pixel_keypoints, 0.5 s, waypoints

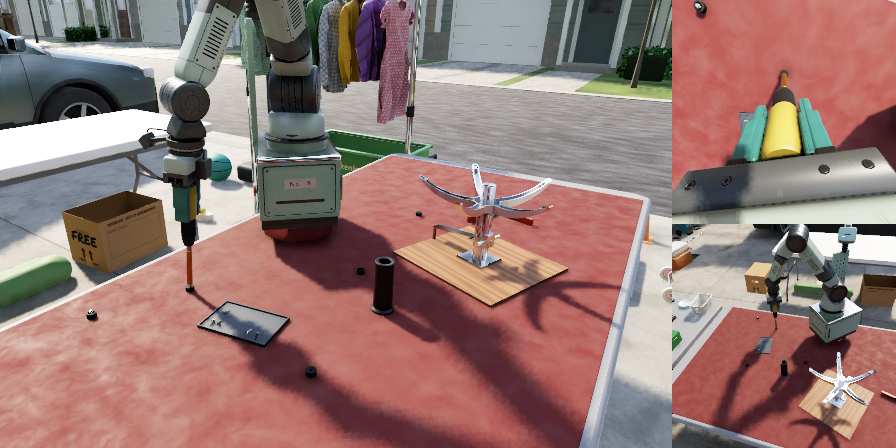R -298 -24 968, -10 91 40, 16 -38 91, 34. Camera 548, 1 -92 -40

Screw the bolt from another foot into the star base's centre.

R382310391383414410386409380
